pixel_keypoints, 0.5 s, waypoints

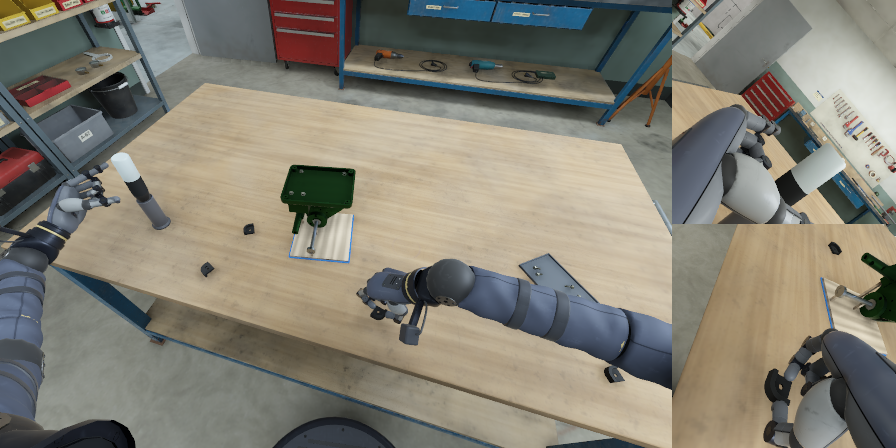R 97 191 645, 6 67 74, -82 -39 42, 13, tips 18 27 107, 18 65 108, 7 45 62, -10 43 56, -22 42 51. L -525 -95 682, 84 -47 28, 54 73 -41, 71, tips 15 12 123, 16 -104 124, 7 -44 74, -10 -40 67, -21 -39 60. Base. Head 7 50. Camera 637, 0 -64 -77

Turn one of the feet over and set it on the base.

R549552465542616453534608446t500502499i501495498m500500500r500500500l500500500 L216483454281466468273433443t500479493i500514501r500500500l500500500 B500500500
